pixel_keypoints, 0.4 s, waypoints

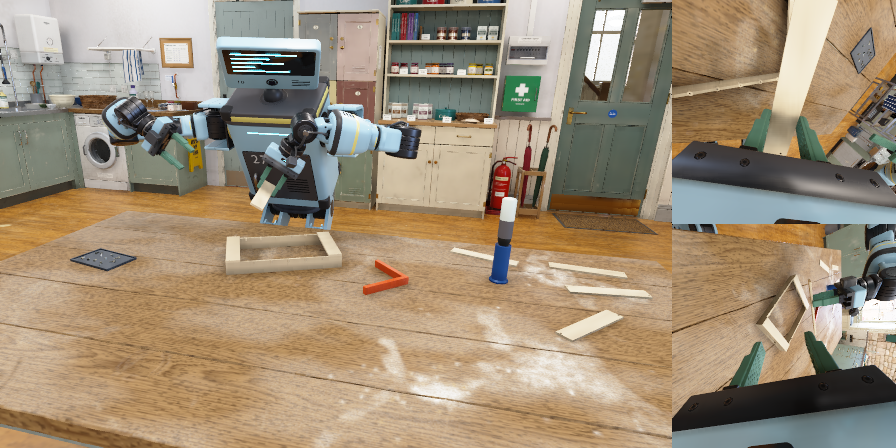R -453 -199 1334, 76 65 1, 61 -70 -38, 56. L -199 -105 1297, -53 76 38, -84 -51 -17, 36. Base. Camera 491, 2 -95 -31

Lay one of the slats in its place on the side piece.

R312349512320411527339399531 L454418501444477501452478496 B500500500
